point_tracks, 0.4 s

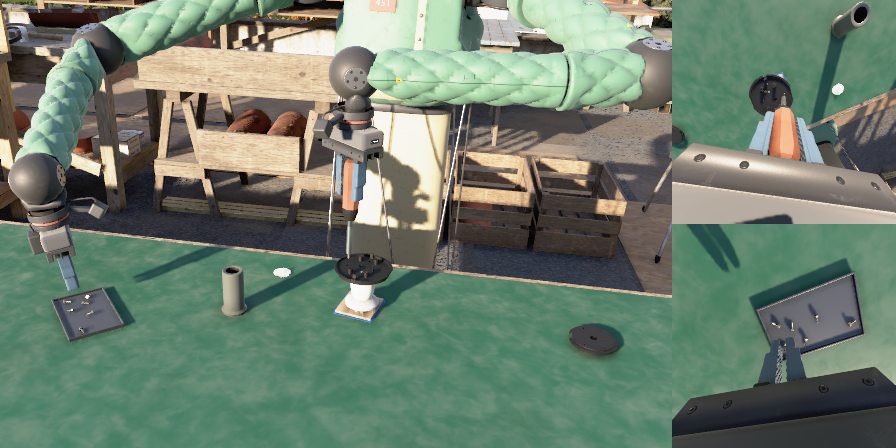R -493 107 1206, 10 89 45, 42 37 -83, 8. L 25 -59 1153, -3 91 42, -63 -35 69, 29. Base. Camera 668, 3 -91 -42
0: (51.6, 223.0, 1.152)
1: (70.1, 276.9, 1.218)
2: (71.4, 283.4, 1.195)
10: (352.0, 124.6, 1.103)
11: (340.5, 185.6, 1.170)
12: (358.1, 194.1, 1.136)
base: (0.000, 0.000, 0.000)

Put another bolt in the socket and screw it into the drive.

0: (49.5, 233.7, 1.158)
1: (67.7, 286.0, 1.225)
2: (68.6, 293.3, 1.202)
10: (352.2, 124.0, 1.103)
11: (345.7, 187.6, 1.160)
12: (352.9, 191.0, 1.146)
